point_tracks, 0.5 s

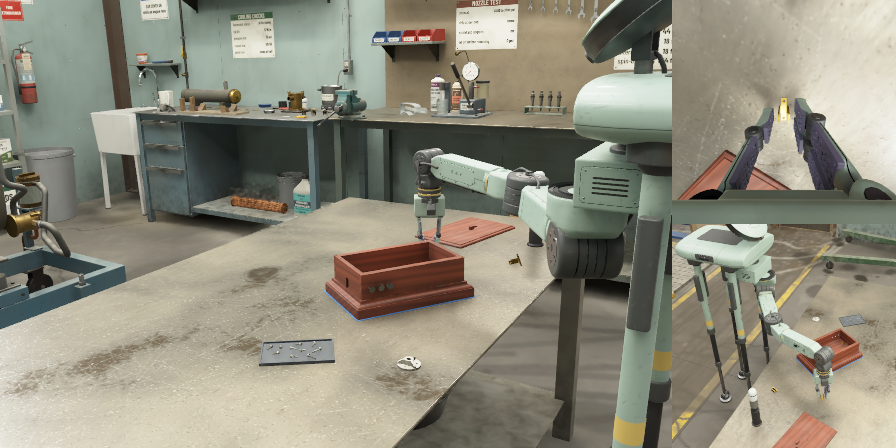R 267 63 1844, 3 96 27, -100 1 8, 26. Base. Camera 1359, -3 -96 -27
0: (428.3, 204.4, 1.811)
1: (436.2, 244.8, 1.842)
2: (420.0, 245.0, 1.845)
base: (0.000, 0.000, 0.000)

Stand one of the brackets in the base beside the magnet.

0: (428.5, 205.3, 1.812)
1: (431.8, 245.8, 1.844)
2: (424.7, 245.9, 1.845)
